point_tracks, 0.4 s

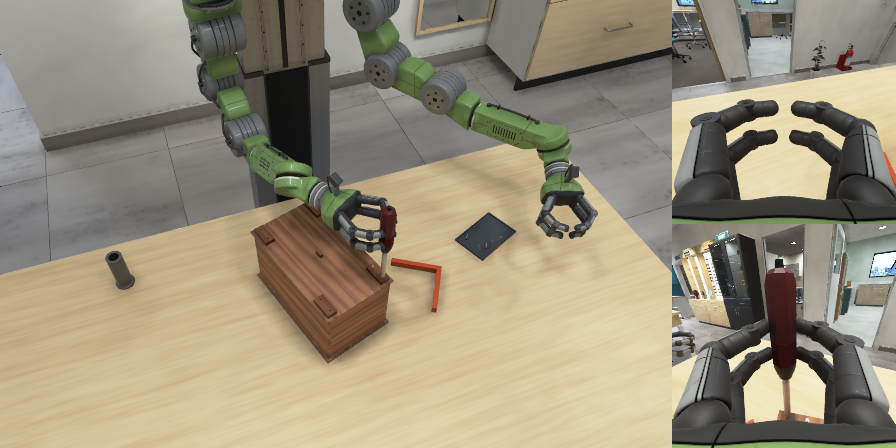R 98 17 1145, 76 45 -46, -64 60 -47, 23, tips 19 -20 145, 18 18 145, -18 19 145, -18 -19 145. L 530 26 1302, -1 90 -44, -100 -1 1, 12, tips 18 14 130, 18 -13 130, -18 -14 130, -18 14 131. Base. Camera 1988, 0 -65 -76
0: (338.0, 205.2, 1.200)
1: (390.3, 225.3, 1.155)
2: (377.5, 238.3, 1.135)
3: (0.019, -0.020, 0.145)
4: (0.018, 0.018, 0.145)
5: (-0.018, 0.019, 0.145)
6: (-0.018, -0.019, 0.145)
10: (560.1, 188.5, 1.354)
11: (561.7, 234.6, 1.302)
12: (575.6, 234.7, 1.301)
13: (0.018, 0.014, 0.130)
14: (0.018, -0.013, 0.130)
15: (-0.018, -0.014, 0.130)
16: (-0.018, 0.014, 0.131)
base: (0.000, 0.000, 0.000)

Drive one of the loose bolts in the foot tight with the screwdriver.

0: (338.0, 206.8, 1.204)
1: (388.1, 229.2, 1.155)
2: (379.7, 237.7, 1.142)
3: (0.019, 0.003, 0.135)
4: (0.016, -0.015, 0.128)
5: (-0.018, -0.015, 0.127)
6: (-0.020, 0.014, 0.128)
10: (560.2, 188.8, 1.354)
11: (561.8, 234.9, 1.302)
12: (575.8, 235.0, 1.301)
14: (0.018, -0.014, 0.130)
16: (-0.018, 0.014, 0.130)
